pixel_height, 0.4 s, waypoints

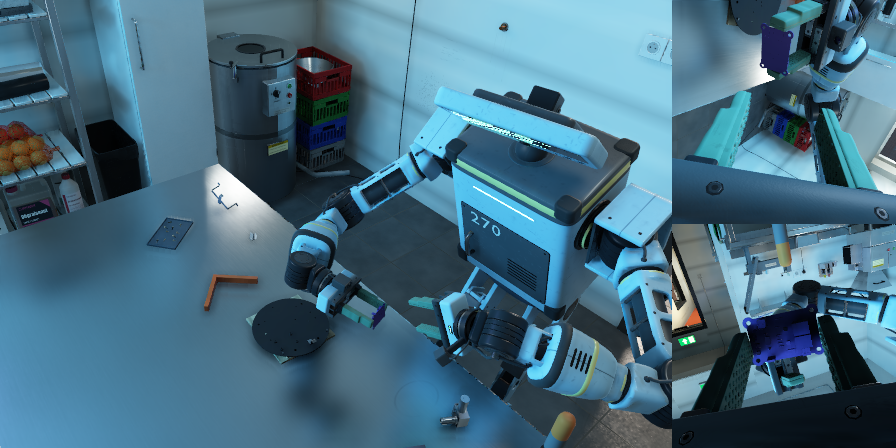R 131 876 843, 83 9 -56, 55 4 83, 52. L 213 805 776, -55 50 67, -33 -86 38, 51. Base. Camera 1113, 3 60 80, 100 -5 0

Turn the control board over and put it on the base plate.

R347317194544500540498 L419314308500500500500
